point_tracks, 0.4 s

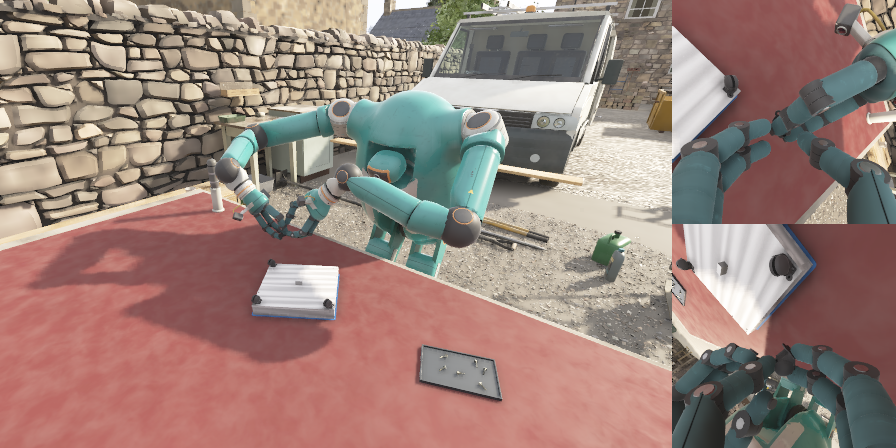R -159 23 996, 64 75 15, -50 26 82, 11, tips 0 -16 145, 12 14 146, -12 10 145. L -131 8 981, -70 55 46, -39 -83 40, 24, tips 0 21 145, 12 -20 146, -12 -20 146. Base. Camera 1312, 2 -90 -43
0: (254.0, 199.9, 0.978)
1: (283.4, 229.5, 0.983)
2: (279.5, 232.0, 1.009)
3: (0.000, -0.016, 0.145)
4: (0.012, 0.014, 0.146)
5: (-0.012, 0.010, 0.145)
10: (317.9, 201.8, 0.926)
11: (287.6, 219.3, 0.990)
12: (292.7, 231.9, 0.972)
13: (0.000, 0.021, 0.145)
14: (0.012, -0.020, 0.146)
15: (-0.012, -0.020, 0.146)
base: (0.000, 0.000, 0.000)

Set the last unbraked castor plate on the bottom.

0: (254.0, 199.9, 0.978)
1: (282.7, 229.9, 0.988)
2: (280.2, 231.6, 1.004)
3: (0.000, -0.008, 0.142)
4: (0.012, 0.004, 0.143)
5: (-0.012, 0.009, 0.145)
10: (314.1, 206.6, 0.936)
11: (283.8, 222.7, 1.000)
12: (288.6, 235.6, 0.982)
13: (0.000, 0.022, 0.145)
14: (0.012, -0.021, 0.147)
15: (-0.012, -0.021, 0.147)
